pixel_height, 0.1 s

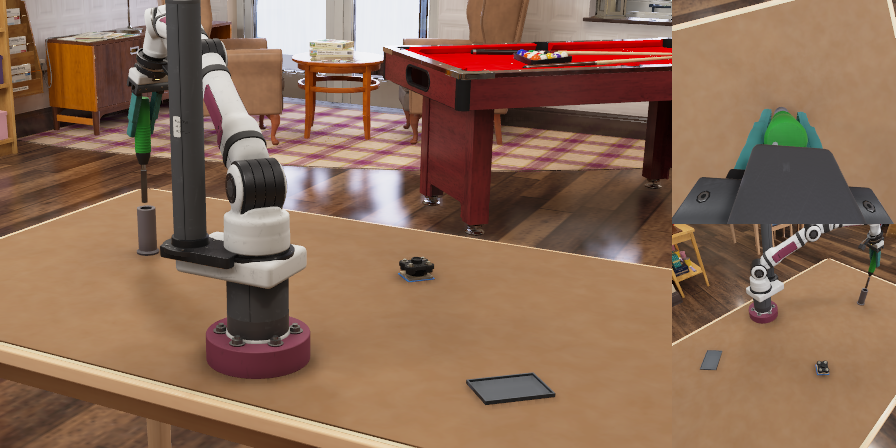R -400 435 2139, -25 93 27, 74 0 67, 32. Camera 701, 0 28 96, 100 -1 0

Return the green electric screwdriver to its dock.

R140128266500500500468
